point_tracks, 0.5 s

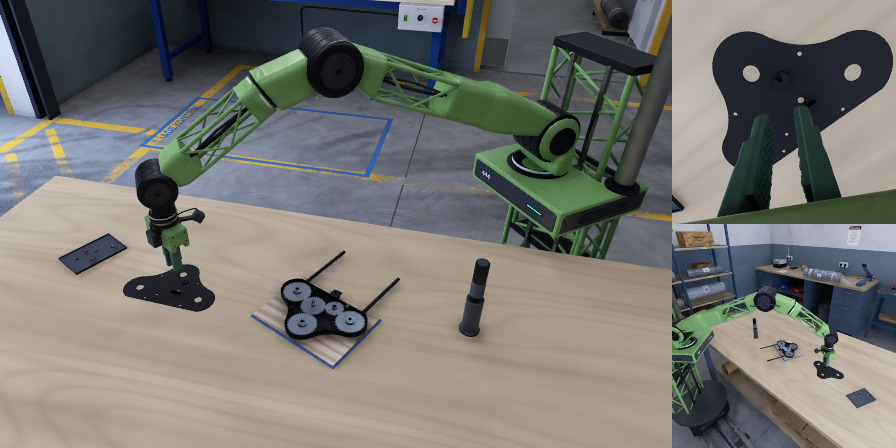R -397 108 1324, 0 81 59, 71 41 -57, 19. Base. Camera 923, 0 -81 -59
0: (165.4, 227.4, 1.254)
1: (169.9, 263.0, 1.335)
2: (178.6, 270.3, 1.313)
base: (0.000, 0.000, 0.000)

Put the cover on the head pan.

0: (158.6, 238.1, 1.245)
1: (168.8, 272.0, 1.330)
2: (166.9, 282.5, 1.299)
